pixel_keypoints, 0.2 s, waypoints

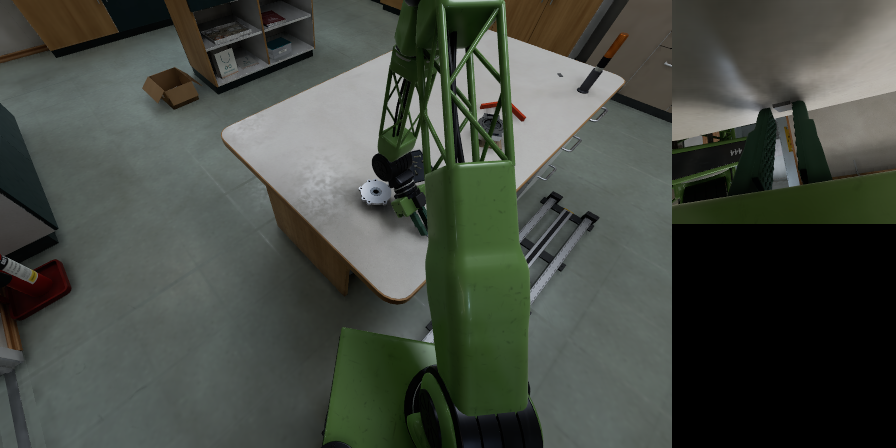R 280 28 856, 49 86 15, 78 -51 36, 19. Base. Head 10 55. Camera 724, 0 -57 -82

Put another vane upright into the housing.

R573462500588516505593511497 B500500500
